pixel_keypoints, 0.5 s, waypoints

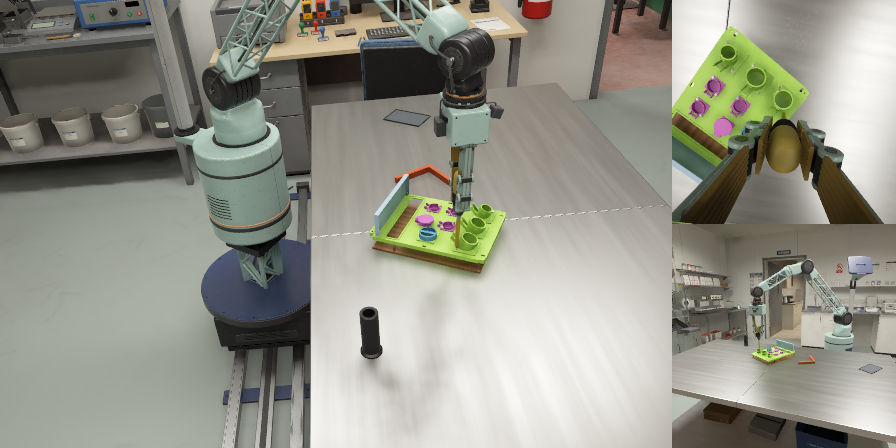R 288 -63 1365, 9 81 58, 8 57 -82, 34. Base. Camera 1708, -9 -82 -57

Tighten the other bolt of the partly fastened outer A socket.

R624392501621452498624468504 B500500500
